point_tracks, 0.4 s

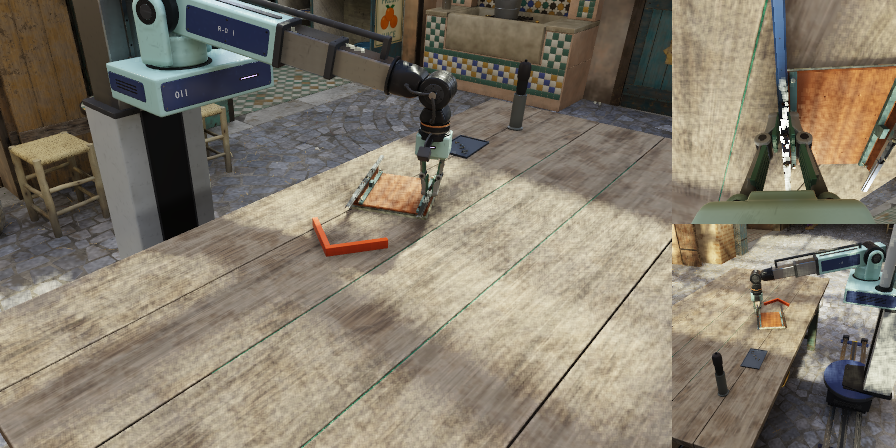R 216 -82 1265, 1 87 50, -94 -15 29, 11. Base. Camera 610, 0 -87 -50
0: (433.1, 137.7, 1.206)
1: (435.9, 188.0, 1.261)
2: (422.4, 186.2, 1.270)
base: (0.000, 0.000, 0.000)

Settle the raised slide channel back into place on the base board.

0: (433.1, 137.6, 1.206)
1: (433.5, 187.6, 1.262)
2: (424.8, 186.5, 1.268)
